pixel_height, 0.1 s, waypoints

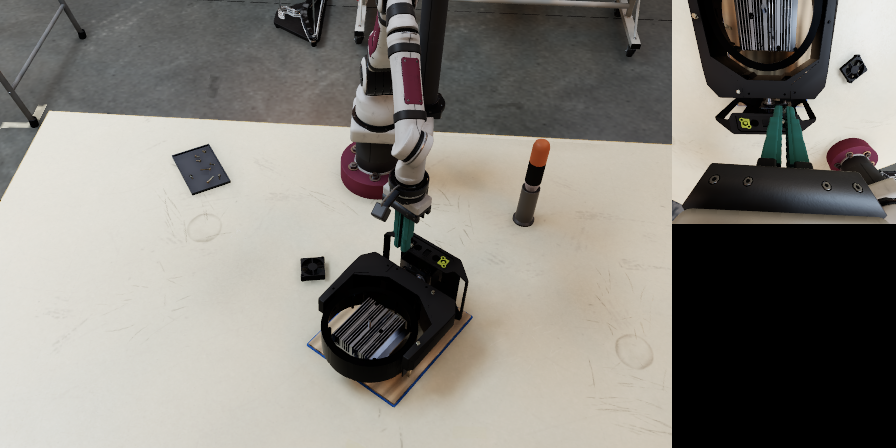R 119 1082 956, -1 100 2, -72 -2 69, 5. Camera 1267, 0 73 68, 100 0 0

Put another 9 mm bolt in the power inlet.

R442252183499449499496
